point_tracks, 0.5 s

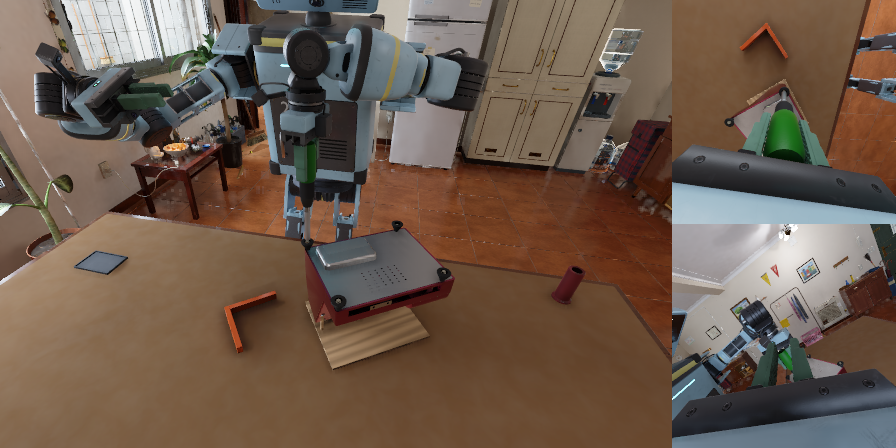R -292 -213 539, 97 6 -21, -18 79 -59, 18. L -58 -106 645, -4 84 55, 36 -50 79, 38. Base. Camera 649, 3 -83 -55
0: (99.7, 96.2, 0.565)
1: (164.5, 88.1, 0.550)
2: (153.1, 100.9, 0.528)
10: (305.3, 107.4, 0.580)
11: (312.0, 164.5, 0.668)
12: (299.6, 175.2, 0.623)
base: (0.000, 0.000, 0.000)

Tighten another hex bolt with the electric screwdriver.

0: (99.8, 95.9, 0.565)
1: (164.7, 87.8, 0.550)
2: (153.3, 100.6, 0.528)
10: (304.5, 109.8, 0.583)
11: (307.4, 169.8, 0.656)
12: (303.1, 173.5, 0.640)
